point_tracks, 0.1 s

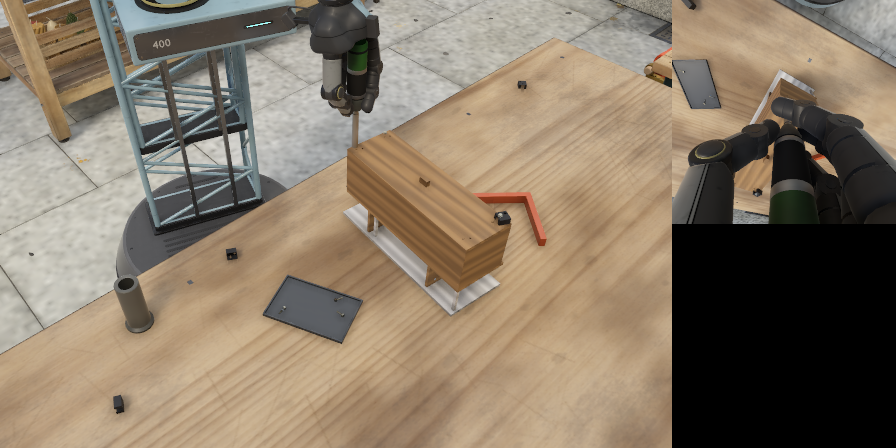R 25 -215 1081, 13 74 66, 46 -64 62, 19, tips 0 -17 176, 30 -5 174, 0 25 178, -30 0 177. Base. Camera 1638, 0 -71 -71
0: (340.4, 32.0, 1.002)
1: (344.3, 103.6, 1.069)
2: (354.3, 92.1, 1.093)
3: (0.000, -0.017, 0.176)
4: (0.030, -0.005, 0.174)
5: (0.000, 0.025, 0.178)
6: (-0.030, 0.000, 0.177)
base: (0.000, 0.000, 0.000)

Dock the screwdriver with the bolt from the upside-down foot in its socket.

0: (339.2, 31.5, 1.000)
1: (345.8, 100.8, 1.072)
2: (351.9, 93.6, 1.087)
3: (0.000, -0.001, 0.169)
4: (0.030, -0.004, 0.174)
5: (0.000, 0.008, 0.173)
6: (-0.030, -0.007, 0.173)
